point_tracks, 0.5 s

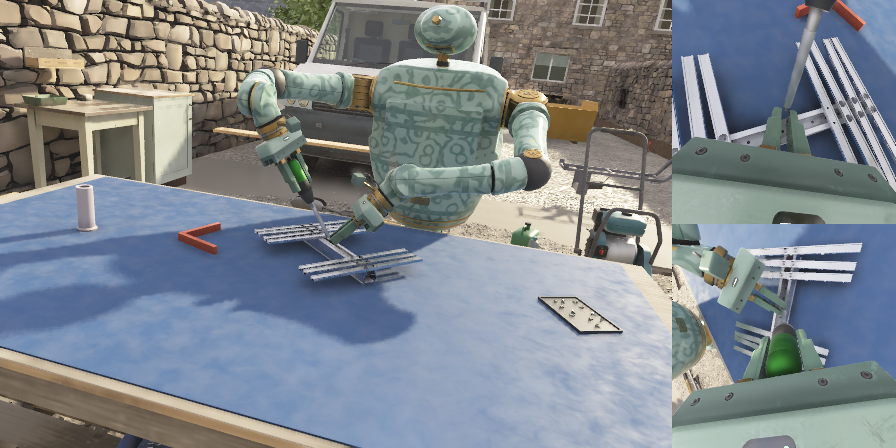R -81 -95 1139, 43 85 31, -54 52 -66, 34. L 0 33 1186, -77 62 16, -6 -31 95, 9. Base. Camera 457, 9 -95 -31
0: (275.5, 134.6, 1.101)
1: (306.6, 176.4, 1.157)
2: (292.6, 187.3, 1.121)
10: (374.0, 205.3, 1.167)
11: (334.7, 234.7, 1.200)
12: (335.4, 238.9, 1.172)
base: (0.000, 0.000, 0.000)

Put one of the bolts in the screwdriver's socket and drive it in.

0: (288.4, 127.7, 1.081)
1: (314.5, 173.8, 1.133)
2: (302.7, 181.7, 1.103)
10: (396.3, 200.3, 1.149)
11: (357.8, 232.4, 1.184)
12: (358.5, 235.9, 1.155)
